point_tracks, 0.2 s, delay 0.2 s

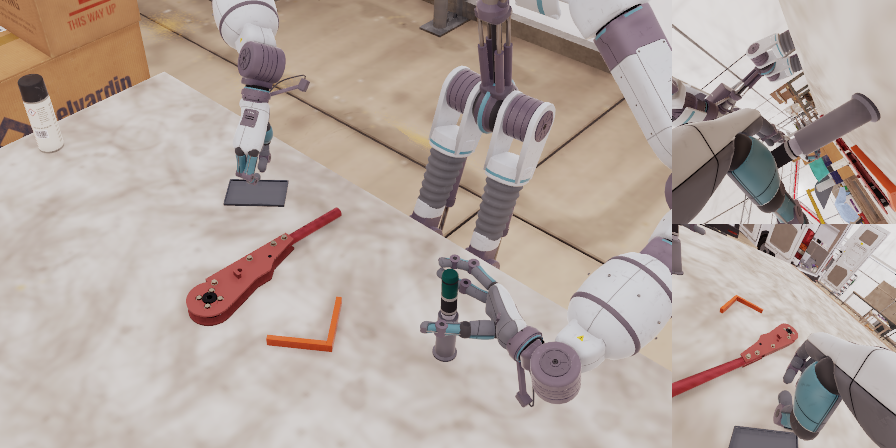R -176 -110 1771, 3 75 66, -34 63 -70, 5, tips 24 40 133, 27 76 135, 9 55 93. L 188 134 1427, -95 -21 23, -32 68 -66, 119, tips 22 13 152, 30 -124 155, 6 -130 154. Base. Camera 1970, -3 -75 -66
0: (251.9, 130.7, 1.691)
1: (259.4, 171.3, 1.779)
2: (254.9, 177.7, 1.762)
3: (0.024, 0.040, 0.133)
4: (0.027, 0.076, 0.135)
5: (0.009, 0.055, 0.093)
10: (503.5, 312.1, 1.399)
11: (428.8, 325.6, 1.381)
12: (446.2, 269.1, 1.473)
13: (0.022, 0.013, 0.152)
14: (0.030, -0.124, 0.155)
15: (0.006, -0.130, 0.154)
base: (0.000, 0.000, 0.000)

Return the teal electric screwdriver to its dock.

0: (251.9, 130.8, 1.691)
1: (259.4, 171.3, 1.779)
2: (254.8, 177.8, 1.762)
4: (0.027, 0.076, 0.136)
10: (539.7, 320.4, 1.384)
11: (464.7, 333.7, 1.366)
12: (480.2, 276.2, 1.458)
13: (0.022, 0.014, 0.152)
14: (0.030, -0.129, 0.153)
